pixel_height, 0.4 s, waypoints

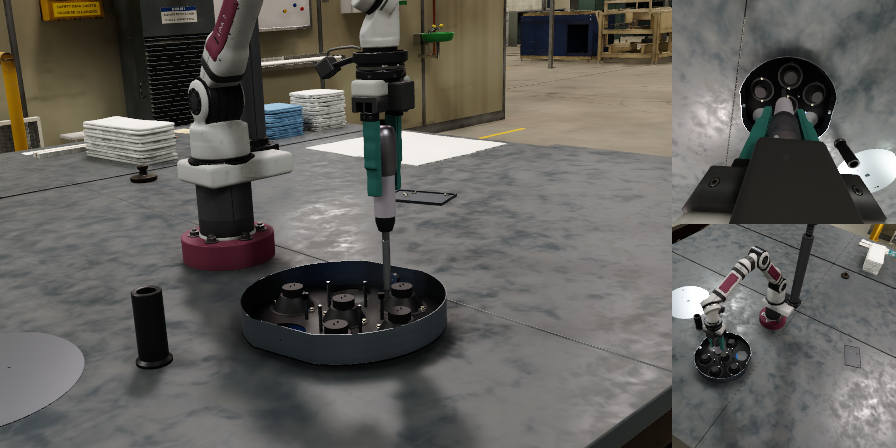R 54 226 998, 0 100 -1, -60 -1 -80, 35. Camera 435, -1 27 96, 100 5 0

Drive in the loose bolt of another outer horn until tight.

R422180204501500501465
